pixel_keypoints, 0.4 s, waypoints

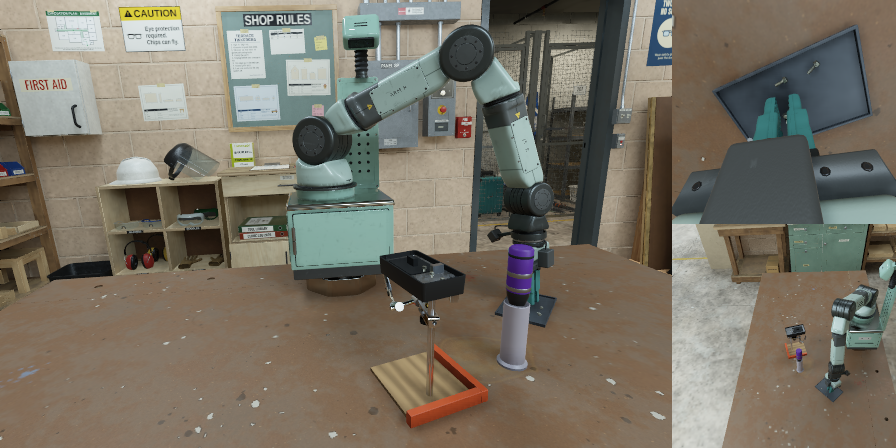R 436 165 807, 10 98 16, -78 17 -60, 12. Camera 391, -4 -97 -24

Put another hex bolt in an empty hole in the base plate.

R690533502694607502688613502
